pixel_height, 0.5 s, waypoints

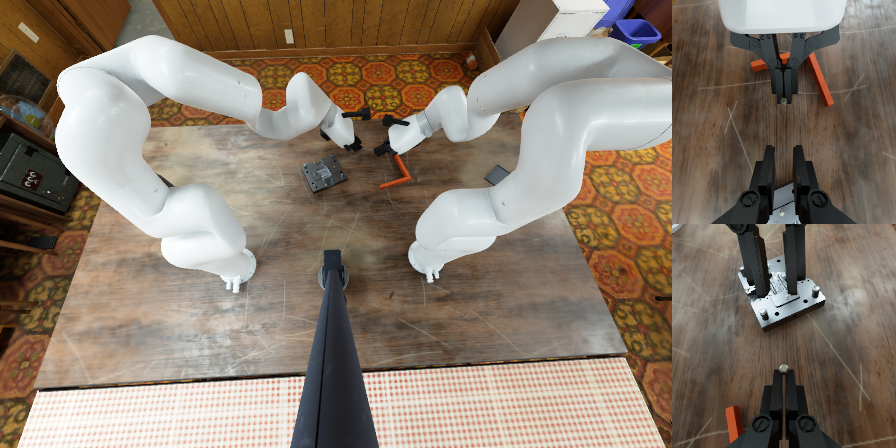R 165 656 542, -73 68 -7, -1 9 100, 2. L 65 617 538, 61 80 3, 5 0 -100, 15. Camera 782, 0 93 36, 100 0 0

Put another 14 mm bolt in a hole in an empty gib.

R367150115510496507498 L360140165500500496500
